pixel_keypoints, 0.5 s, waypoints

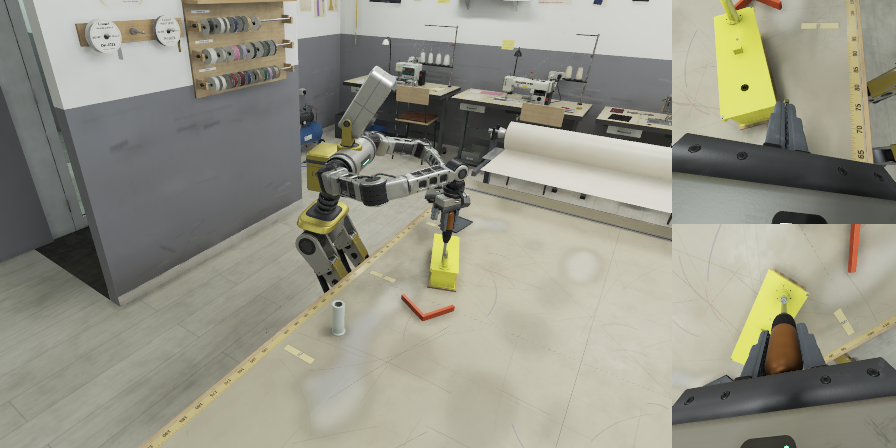R 393 7 1544, -1 88 48, -89 21 -41, 33. L 409 -31 1833, -30 91 -30, -77 -4 64, 2. Base. Camera 982, 1 -88 -48

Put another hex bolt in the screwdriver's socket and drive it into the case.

R615458502612503497608505506 L591471471583502449585503454 B499500500
